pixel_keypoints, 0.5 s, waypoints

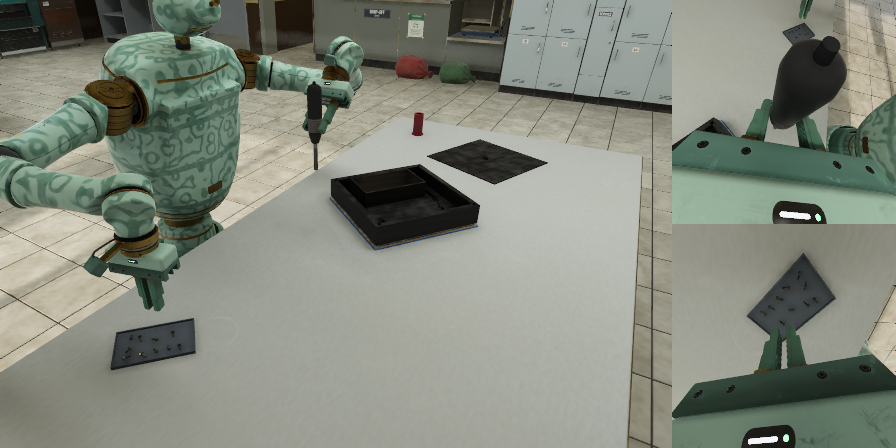R -333 143 850, 0 86 50, -97 -13 22, 9. L -52 -236 1126, -36 91 -22, -87 -24 43, 35. Base. Camera 1407, 0 -87 -50

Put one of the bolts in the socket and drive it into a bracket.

R303535500326618500309614500 L495291500473352493481354506 B500500500
